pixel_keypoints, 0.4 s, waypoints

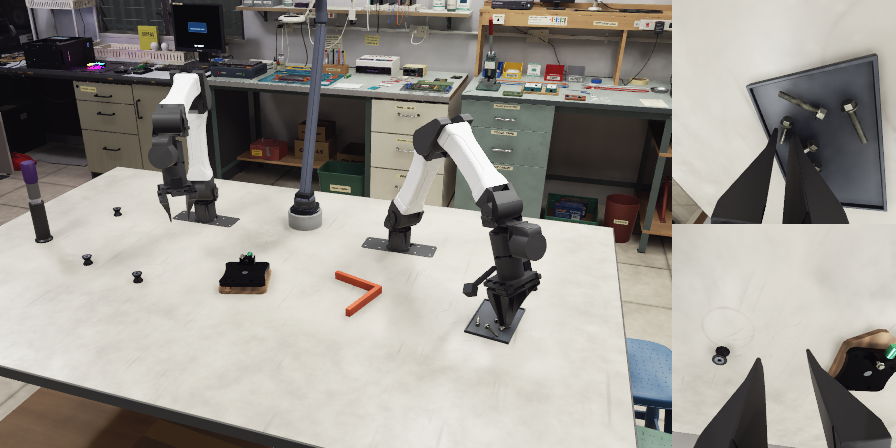R -401 -19 1617, 7 97 23, 95 -14 29, 40. L 361 210 1357, 25 94 24, -50 -9 86, 13. Camera 777, -1 -91 -41

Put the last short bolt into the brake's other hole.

L656568501662644499670648504
